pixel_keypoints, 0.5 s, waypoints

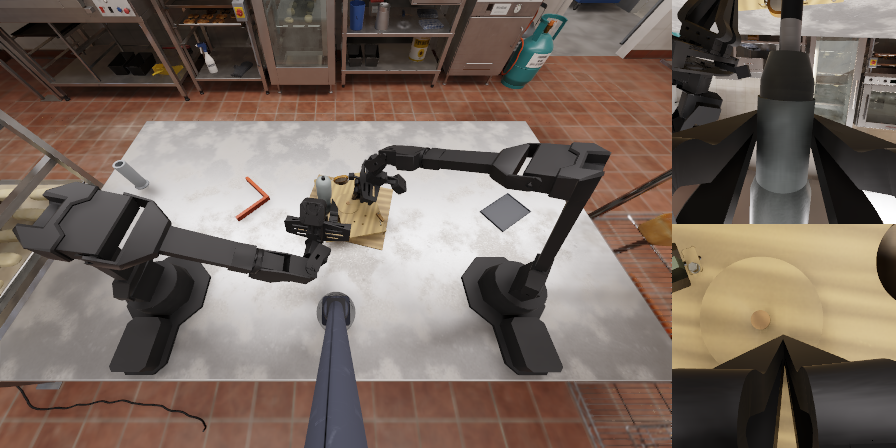R 64 -87 743, -34 44 83, 9 -86 50, 0. L -27 -58 575, 16 -76 63, -99 -14 8, 29. Head 0 60. Camera 1412, 0 -50 -87

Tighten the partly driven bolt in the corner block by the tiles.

R535426500 L478520500481463499496467501
